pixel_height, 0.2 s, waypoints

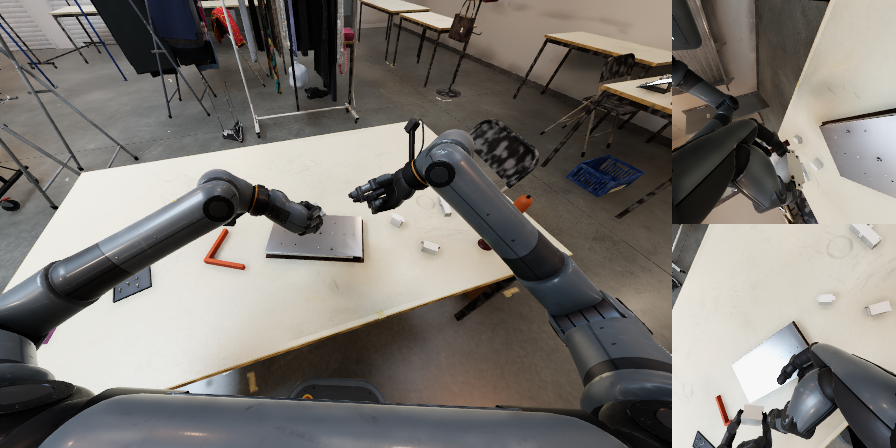R 53 384 398, -93 35 -7, 30 87 38, 21, tips 17 20 123, 26 71 125, 6 44 75, -13 40 67. L -56 418 381, 49 50 71, -72 -23 66, 16, tips 17 -24 123, 25 -68 125, 6 -45 64, -14 -43 57. Base. Camera 633, 0 77 64, 100 0 0

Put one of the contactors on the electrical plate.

R349200241499501500500t501501500i500500500m500500500r500500500 L319208221503505501485t503488498i499512497m500500500r500500500 B500500500
